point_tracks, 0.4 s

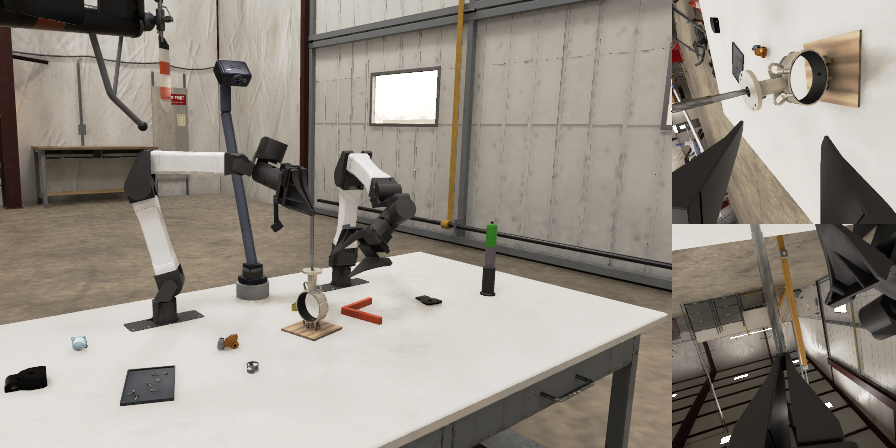R -64 -29 1370, 76 36 -54, 61 -14 78, 5. L 18 102 1431, -61 67 -43, 58 74 34, 75. Camera 511, 2 -99 -17
0: (275.2, 195.4, 1.434)
1: (305.9, 211.9, 1.360)
2: (312.5, 210.7, 1.379)
10: (368.9, 230.9, 1.483)
11: (352.5, 275.2, 1.448)
12: (331.4, 249.0, 1.415)

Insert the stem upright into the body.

0: (275.7, 199.7, 1.437)
1: (307.1, 216.4, 1.364)
2: (312.3, 215.4, 1.380)
10: (368.8, 231.0, 1.483)
11: (352.4, 275.3, 1.448)
12: (331.4, 249.1, 1.415)
